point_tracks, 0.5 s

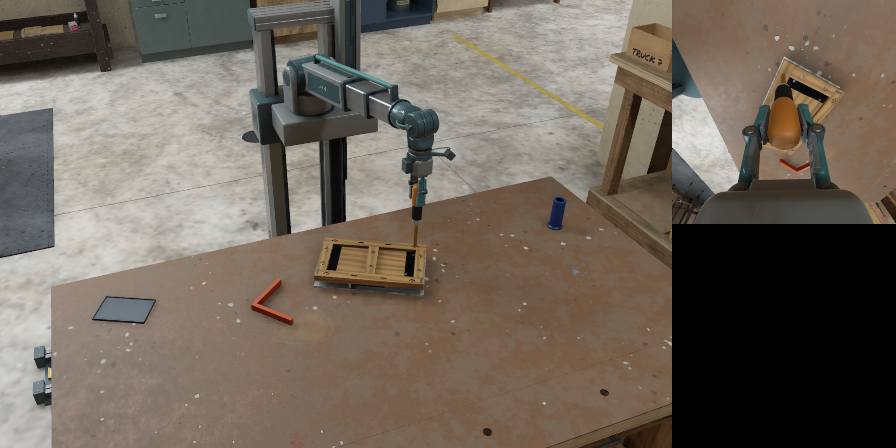R 232 -77 1861, 1 84 55, 34 51 -79, 34. Base. Camera 1209, -2 -83 -56
0: (418.5, 158.6, 1.795)
1: (412.0, 191.5, 1.882)
2: (420.4, 200.7, 1.839)
base: (0.000, 0.000, 0.000)

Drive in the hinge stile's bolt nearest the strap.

0: (418.6, 160.3, 1.798)
1: (414.4, 195.9, 1.871)
2: (417.5, 199.3, 1.856)
